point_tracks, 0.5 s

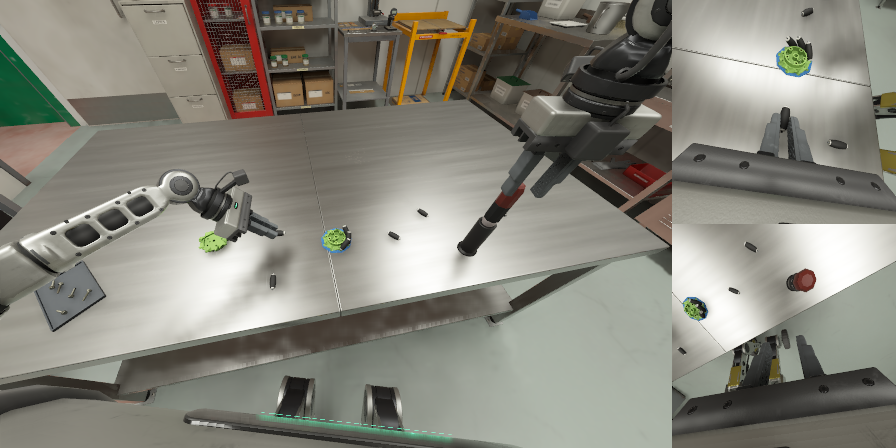R 291 -56 343, 0 64 77, 100 7 -6, 34. L -159 17 552, 66 41 63, 13 76 -63, 12. Base. Head 5 50. Camera 497, 0 -64 -77
0: (593.7, 104.1, 0.251)
1: (506.0, 185.2, 0.345)
2: (543.2, 187.2, 0.342)
10: (223.0, 207.8, 0.476)
11: (270.3, 234.9, 0.542)
12: (270.9, 224.7, 0.562)
base: (0.000, 0.000, 0.000)
head: (0.088, 0.874)

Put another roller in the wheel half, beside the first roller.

0: (593.6, 104.1, 0.252)
1: (506.0, 185.2, 0.345)
2: (543.1, 187.2, 0.342)
10: (252.5, 190.4, 0.485)
11: (279.2, 235.6, 0.534)
12: (286.8, 228.1, 0.548)
